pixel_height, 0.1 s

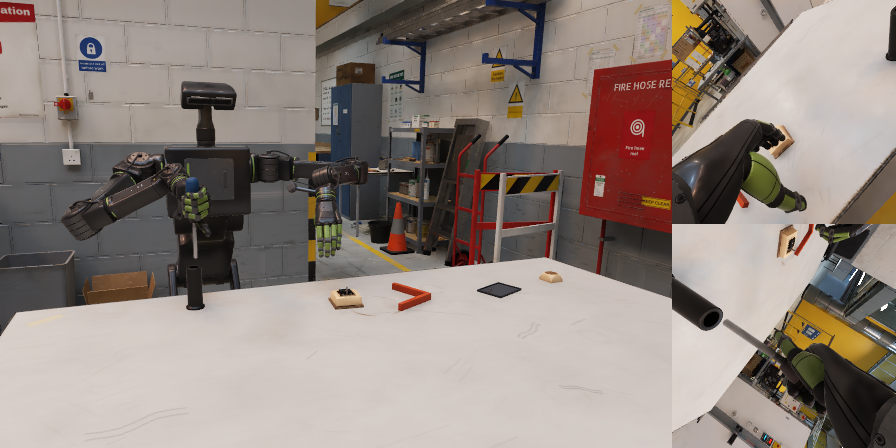R -370 220 1190, -12 24 -96, 98 15 -8, 0, tips 68 95 79, 21 33 77, 5 27 66, -11 24 61, -28 39 74. L -36 346 1400, 0 100 0, -9 0 100, 85, tips 15 3 125, 21 -97 125, 4 -97 125, -12 -98 122, -28 -97 106. Base. Camera 468, 0 19 98, 100 -1 0

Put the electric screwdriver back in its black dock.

R182223234500500500500t497501501i500499494m500502495r500502495l500500497 L321247122500500500501t500500500i500500500m500500500r500500500l500498500 B500500500
